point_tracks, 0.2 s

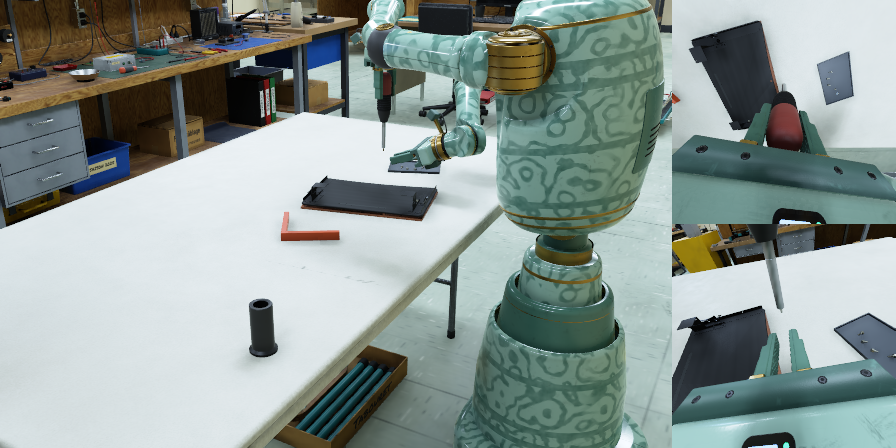R 162 -174 1887, -80 16 58, 48 -41 78, 16. L 126 -339 1839, 1 92 39, 70 -29 66, 36. Base. Camera 648, -2 -92 -38
0: (435.8, 147.4, 1.818)
1: (393.1, 159.7, 1.873)
2: (398.7, 155.2, 1.901)
10: (384.4, 44.5, 1.791)
11: (390.9, 90.0, 1.857)
12: (376.6, 93.7, 1.820)
base: (0.000, 0.000, 0.000)

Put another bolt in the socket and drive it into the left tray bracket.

0: (438.2, 143.2, 1.816)
1: (396.4, 162.2, 1.862)
2: (400.0, 157.0, 1.891)
10: (389.0, 39.8, 1.753)
11: (395.6, 87.0, 1.812)
12: (381.1, 89.5, 1.788)
